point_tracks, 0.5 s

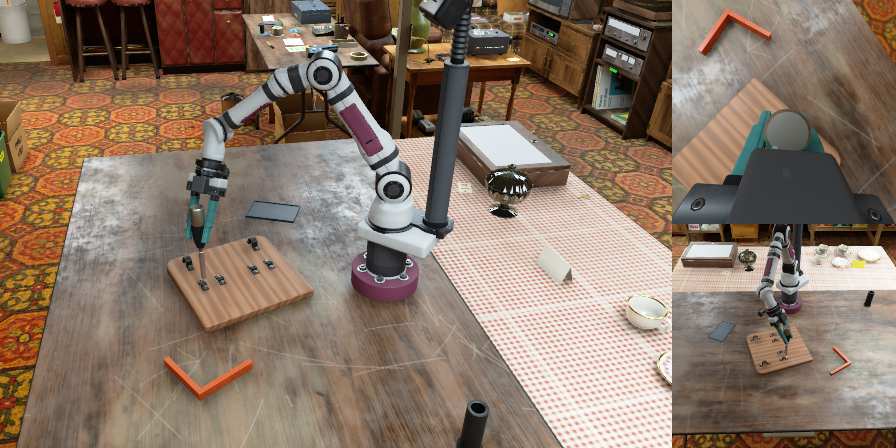R -316 27 1373, -20 98 6, -94 -21 28, 32. Camera 932, 3 -85 -52
0: (206.3, 183.0, 1.366)
1: (206.4, 237.2, 1.366)
2: (186.5, 232.3, 1.381)

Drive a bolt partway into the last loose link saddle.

0: (207.6, 186.8, 1.356)
1: (201.0, 239.4, 1.366)
2: (193.3, 237.3, 1.371)
